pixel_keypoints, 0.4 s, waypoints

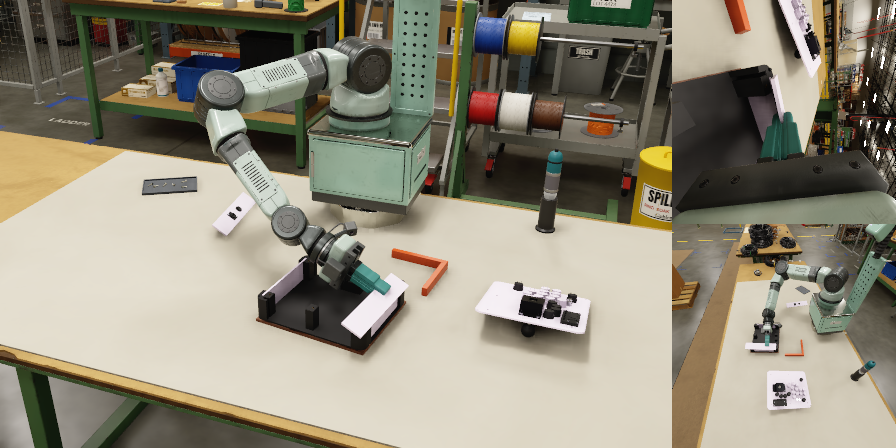R 89 129 1441, 80 56 -20, 36 -73 -58, 2. Camera 829, 0 -89 -45

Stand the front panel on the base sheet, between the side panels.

R493471478533540488539533494
